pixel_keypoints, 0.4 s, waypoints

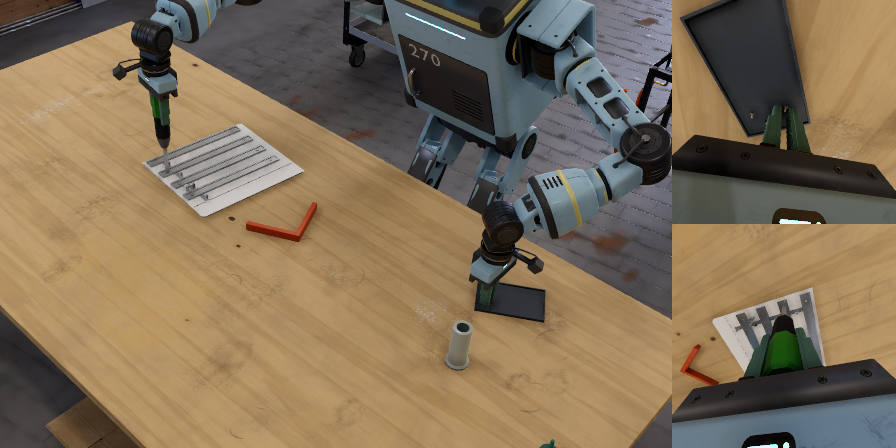R -421 -260 2013, -4 78 63, -59 -52 61, 33. L 326 158 1801, -3 77 64, -66 47 -59, 9. Base. Camera 2036, 3 -77 -64

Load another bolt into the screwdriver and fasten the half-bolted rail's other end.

R321274502329343507325337497 L658547500645615499654602501 B500500500
